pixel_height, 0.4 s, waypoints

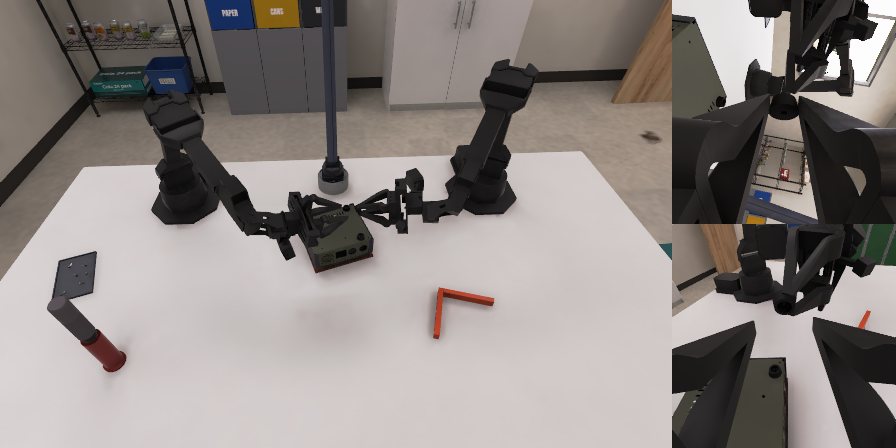R -5 607 628, 91 22 35, 36 0 -93, 40. L 49 606 642, -98 13 13, -14 -99 -5, 20. Camera 810, -2 71 70, 100 2 0

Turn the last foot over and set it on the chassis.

R341213202502500498500 L362208204500500500498
